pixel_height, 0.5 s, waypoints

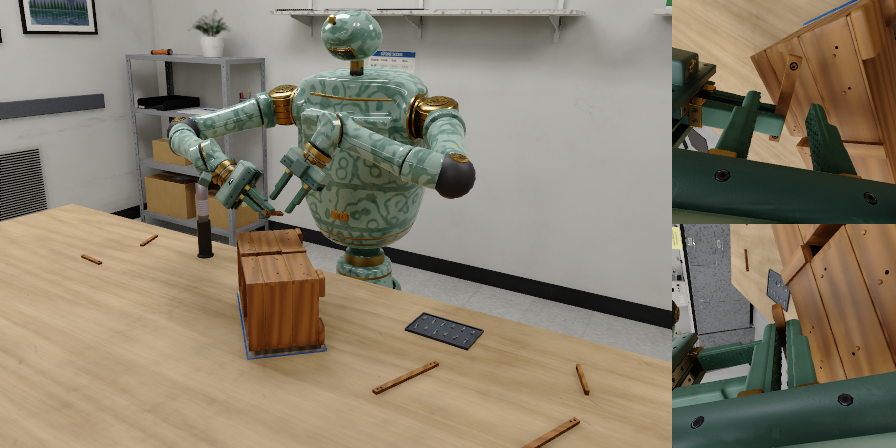R -153 394 1270, 73 50 -46, -58 81 -5, 7. L -119 378 1293, -58 81 -4, 74 50 -46, 41. Base. Camera 626, 1 32 95, 100 -2 0

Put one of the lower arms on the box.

R266210232500500500494 L276208230500500500484
